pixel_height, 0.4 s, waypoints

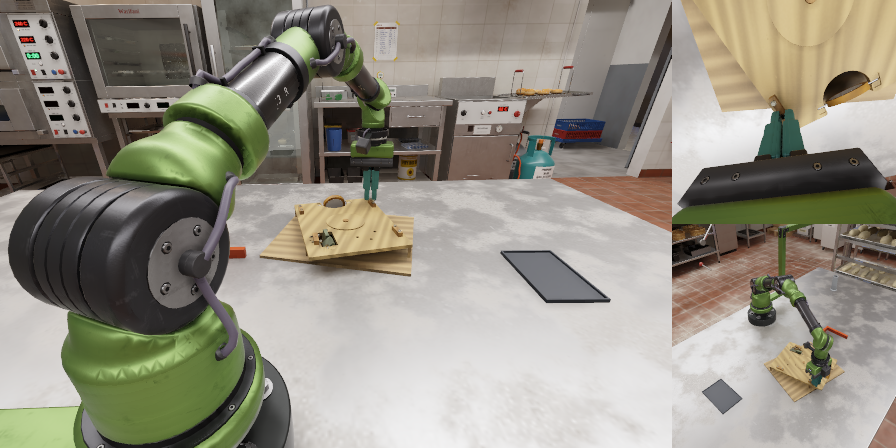R 81 257 714, 0 100 0, -99 0 14, 6. Camera 314, -1 43 90, 100 1 0

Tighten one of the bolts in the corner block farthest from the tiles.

R371193057500574499499
